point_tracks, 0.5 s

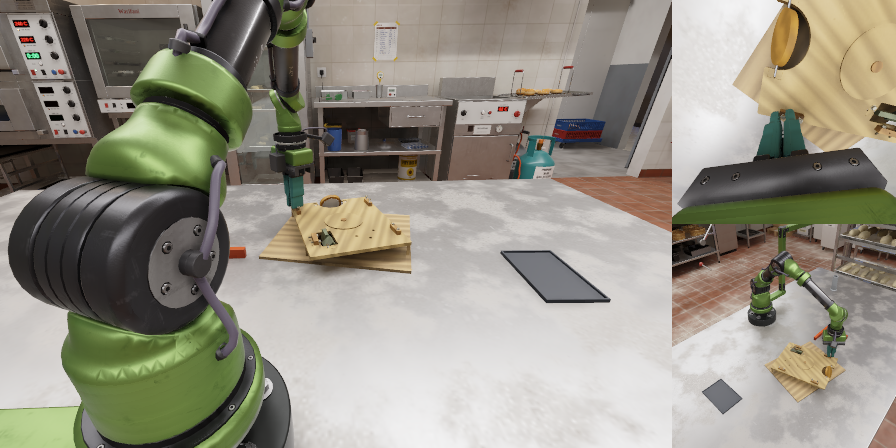R -94 -52 713, 1 90 43, 64 32 -70, 8. Camera 314, -1 -90 -43
0: (290.1, 147.5, 0.662)
1: (290.7, 198.6, 0.723)
2: (297.3, 201.9, 0.703)

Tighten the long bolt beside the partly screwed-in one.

0: (290.1, 147.4, 0.662)
1: (291.0, 198.6, 0.723)
2: (297.0, 201.9, 0.703)
